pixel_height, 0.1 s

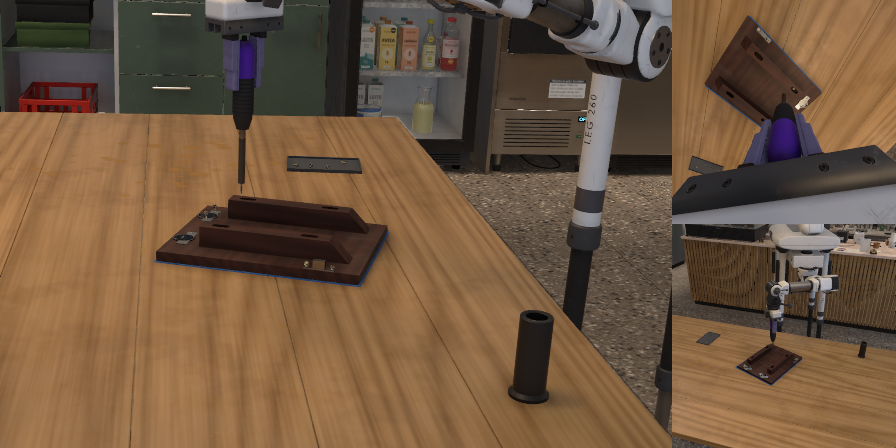R -121 320 1629, 0 100 0, -72 0 -69, 31. Base. Camera 591, 1 31 95, 100 -5 0

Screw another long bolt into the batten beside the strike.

R253076278500519500469
